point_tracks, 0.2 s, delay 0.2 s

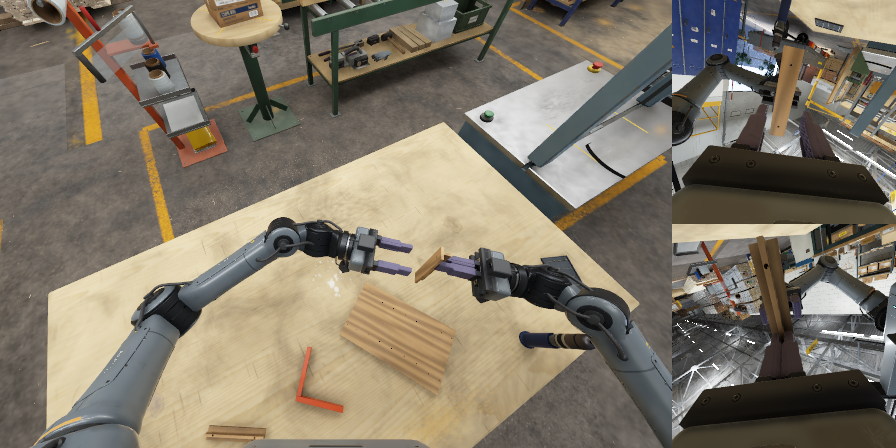R 229 85 484, -97 -22 8, -23 82 -53, 5. L 158 81 512, 97 21 -8, 22 -82 53, 46. Base. Head 0 64. Camera 779, 0 -44 -90
0: (498.3, 275.7, 0.474)
1: (440.9, 257.2, 0.491)
2: (441.1, 267.6, 0.478)
10: (352.8, 246.7, 0.521)
11: (405.1, 245.7, 0.529)
12: (403.4, 271.9, 0.494)
base: (0.000, 0.000, 0.000)
head: (0.002, 1.118)

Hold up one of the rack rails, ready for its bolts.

0: (498.3, 275.7, 0.474)
1: (440.9, 258.1, 0.490)
2: (441.1, 266.6, 0.479)
10: (357.4, 248.0, 0.520)
11: (409.7, 246.9, 0.528)
12: (408.4, 273.3, 0.493)
head: (0.004, 1.118)
